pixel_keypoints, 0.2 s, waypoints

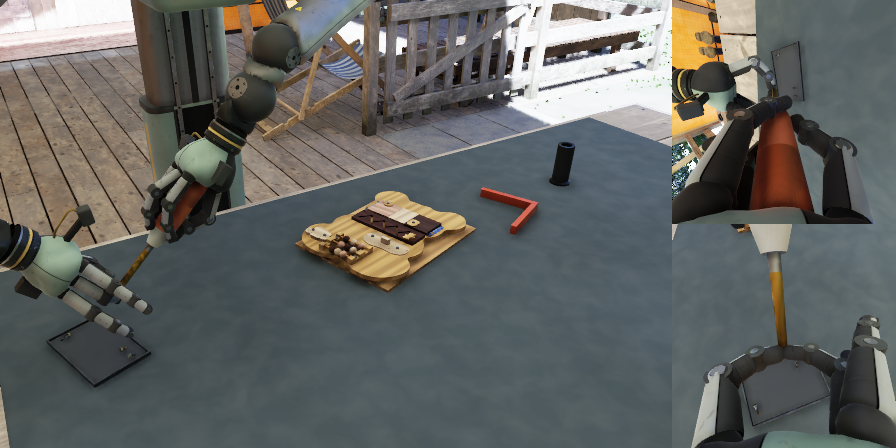R -329 101 917, 61 43 67, 52 42 -74, 0, tips 0 -8 128, 23 87 141, 0 6 130, -23 77 145. L -253 5 919, -54 84 9, 65 35 67, 27, tips 0 15 144, 23 0 146, 0 -30 147, -23 -1 146. Base. Camera 644, 0 -87 -50

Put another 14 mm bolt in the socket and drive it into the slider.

R214550499284589501288601498t500503498i500504497m500496498r500504498 L373406500341510495323500506t500483492i500499500m500527491r500500500 B500500500
